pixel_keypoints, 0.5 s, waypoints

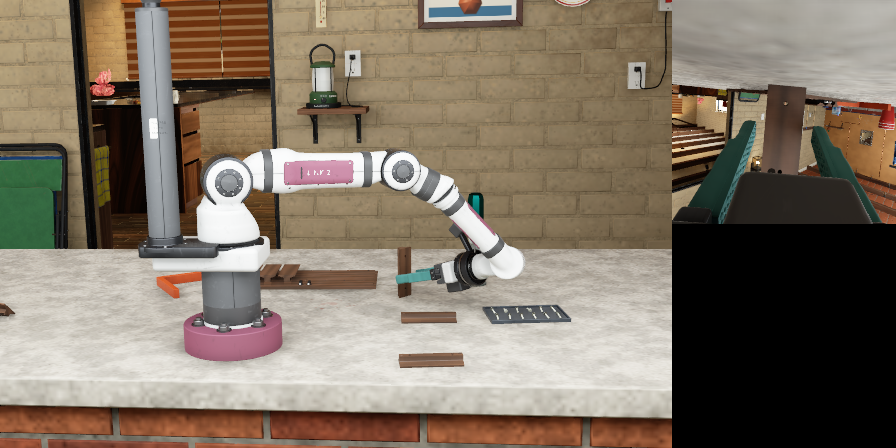R 156 107 1825, -67 15 73, -71 14 -69, 52. Camera 487, -2 -98 -18

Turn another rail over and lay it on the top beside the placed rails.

R617565503584571502561580502
